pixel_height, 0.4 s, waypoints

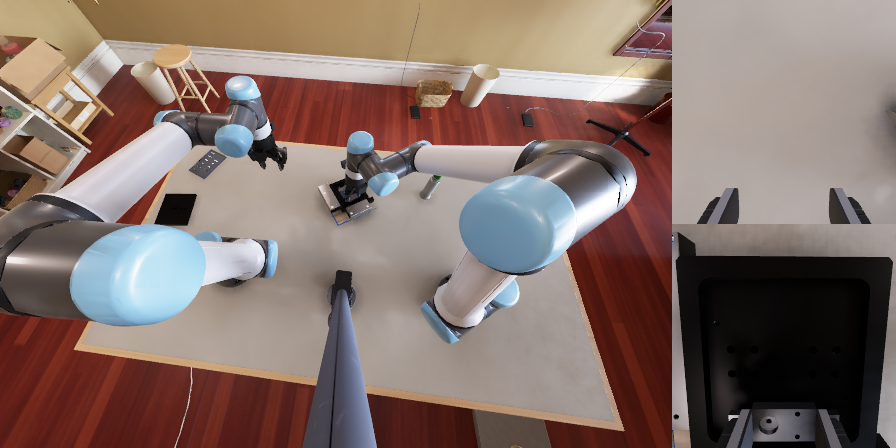R 70 771 488, 0 100 0, 89 0 45, 39. L -231 641 533, 0 100 0, 99 0 -12, 57. Camera 842, 0 91 42, 100 0 0

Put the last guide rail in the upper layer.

R352194065500500500490 L271164200
